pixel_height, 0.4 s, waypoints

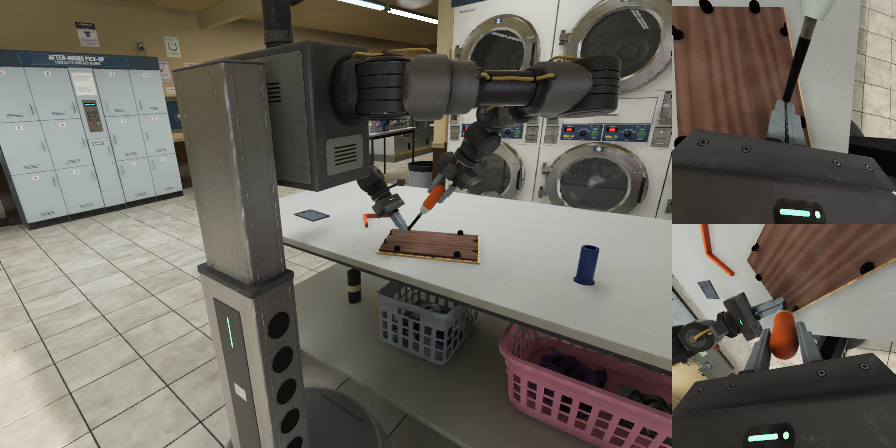R 292 282 1053, -44 81 38, 54 58 -61, 34. L 208 415 1123, 50 75 -43, -66 0 -76, 2. Base. Camera 492, -2 32 95, 100 5 0

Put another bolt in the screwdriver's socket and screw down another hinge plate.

R435193211538431468490 L404228077500500500499 B500500500
